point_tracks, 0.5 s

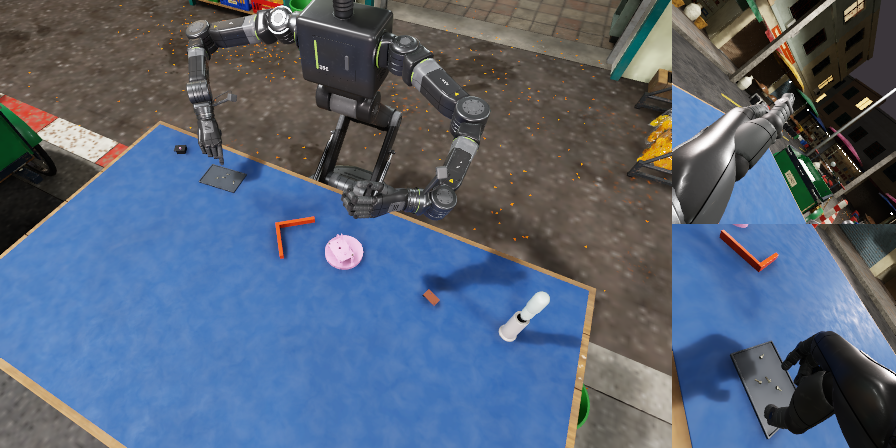R -412 -245 1395, 1 59 80, 24 78 -58, 32, tips 15 14 124, 15 79 126, 7 43 74, -10 40 66, -21 39 60. L 41 -106 940, -80 -54 25, 57 -58 58, 0, tips 64 -96 79, 23 -80 105, 5 -84 111, -13 -79 106, -31 -69 91. Base. Camera 1065, -1 -59 -81
0: (211.1, 128.1, 1.298)
1: (219.4, 149.7, 1.409)
2: (220.5, 159.5, 1.380)
3: (0.015, 0.014, 0.124)
4: (0.015, 0.079, 0.126)
5: (0.007, 0.043, 0.074)
6: (-0.010, 0.040, 0.066)
7: (-0.021, 0.039, 0.060)
10: (393.8, 205.4, 0.909)
11: (354.2, 177.1, 0.946)
12: (349.6, 181.4, 0.934)
13: (0.064, -0.096, 0.079)
14: (0.023, -0.080, 0.105)
15: (0.005, -0.084, 0.111)
16: (-0.013, -0.079, 0.106)
17: (-0.031, -0.069, 0.091)
base: (0.000, 0.000, 0.000)

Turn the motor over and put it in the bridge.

0: (185.3, 116.4, 1.332)
1: (196.0, 138.4, 1.444)
2: (195.1, 147.9, 1.414)
4: (0.015, 0.079, 0.125)
7: (-0.021, 0.039, 0.059)
10: (393.7, 205.4, 0.909)
11: (354.1, 177.1, 0.946)
12: (349.6, 181.4, 0.934)
13: (0.064, -0.095, 0.080)
15: (0.005, -0.084, 0.112)
